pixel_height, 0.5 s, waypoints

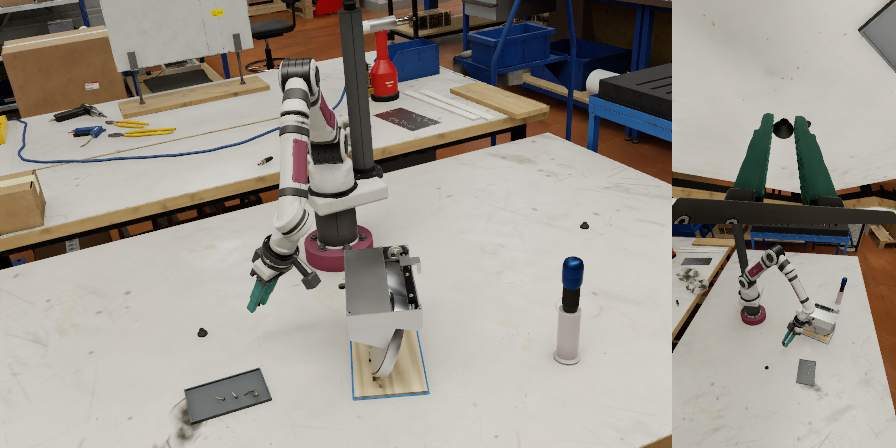R -230 723 1126, -42 86 30, -61 -2 -79, 21. Camera 818, -4 45 89, 99 10 0

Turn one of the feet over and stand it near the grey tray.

R257329026504501500479
